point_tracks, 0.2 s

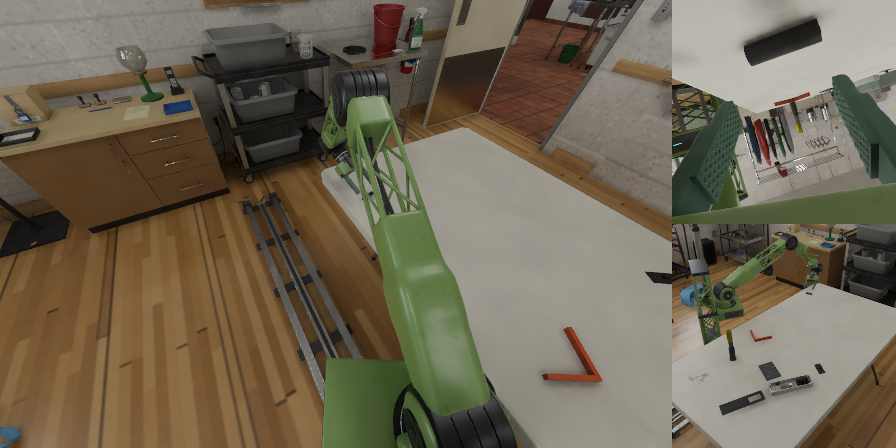R 123 -154 1071, 59 81 -3, 75 -53 38, 73. Base. Head 2 48. Camera 747, 0 -67 -74
0: (347.3, 163.7, 1.075)
1: (356.1, 191.8, 1.053)
2: (371.7, 181.3, 1.089)
base: (0.000, 0.000, 0.000)
head: (0.034, 0.836)

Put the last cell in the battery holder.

0: (346.7, 163.9, 1.088)
1: (356.8, 190.1, 1.054)
2: (371.7, 180.3, 1.096)
